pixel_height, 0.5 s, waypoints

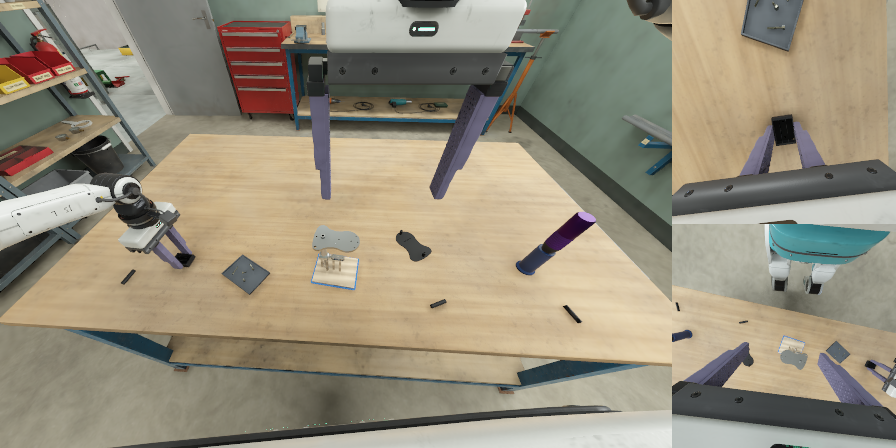R 58 176 220, 0 100 1, -100 0 0, 128. L -451 555 362, 0 100 0, -12 0 -99, 36. Base. Head -4 48. Camera 574, 0 75 67, 100 0 0

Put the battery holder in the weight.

R469228332500567500500 L206246085500501499494 B500500500
